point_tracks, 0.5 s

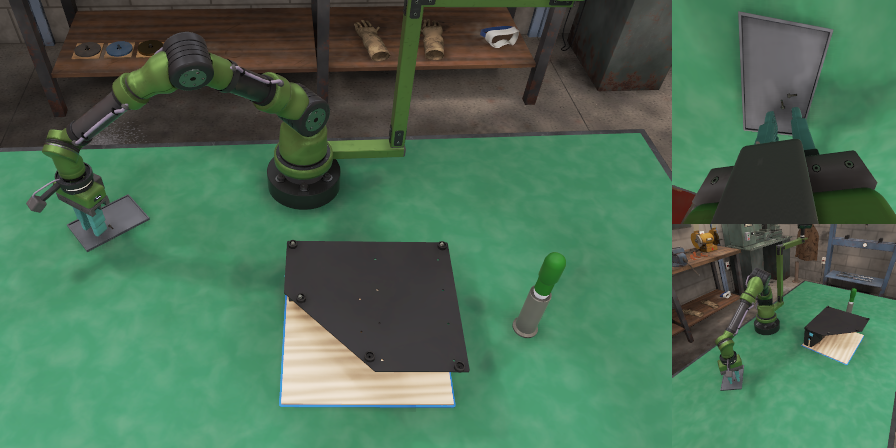R -516 3 1301, -3 67 74, 87 39 -32, 23. Camera 1005, 3 -67 -74
0: (76.8, 183.6, 1.213)
1: (85.5, 220.4, 1.308)
2: (100.4, 228.2, 1.294)

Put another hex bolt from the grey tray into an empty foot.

0: (78.1, 188.6, 1.222)
1: (88.8, 225.7, 1.316)
2: (99.2, 231.5, 1.305)
